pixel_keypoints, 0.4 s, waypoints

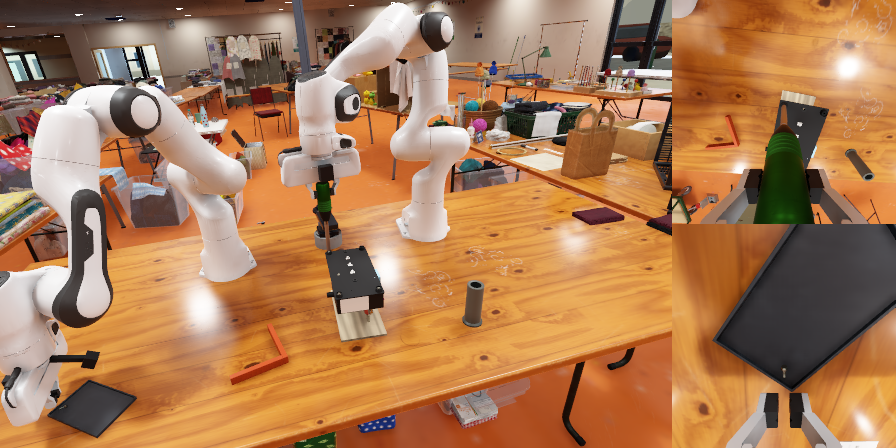R -588 358 772, 8 90 43, 33 39 -86, 9. L -33 -82 958, 8 90 43, 94 -21 26, 35. Camera 651, -7 -90 -43

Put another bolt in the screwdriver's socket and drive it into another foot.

R193691499221746502215766495 L482386503494452501478457504
